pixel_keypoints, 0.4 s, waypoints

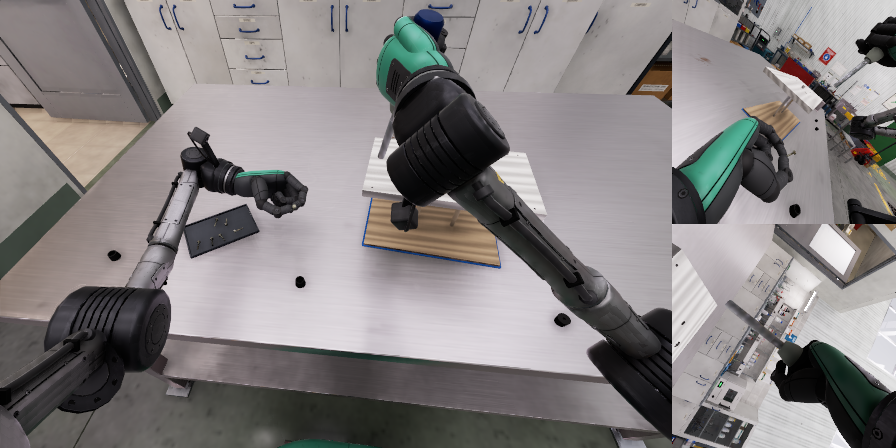R 129 -198 360, 67 -52 53, -74 -55 40, 0, tips 35 64 102, 20 38 67, 5 37 67, -10 33 63, -22 31 60. L -76 -20 542, 59 75 -30, -79 46 -40, 0, tips 18 -41 105, 19 -54 107, 6 -45 63, -10 -43 56, -22 -41 51. Base. Head 6 39. Camera 490, -2 -66 -75

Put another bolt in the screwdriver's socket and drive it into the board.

R494313581572313563562304569t499501499i500507491m500508493r499511491l499510488 L445426501475482464484476468t500497498i501504498m500500500r500500500l500500501 B500500500 E500500
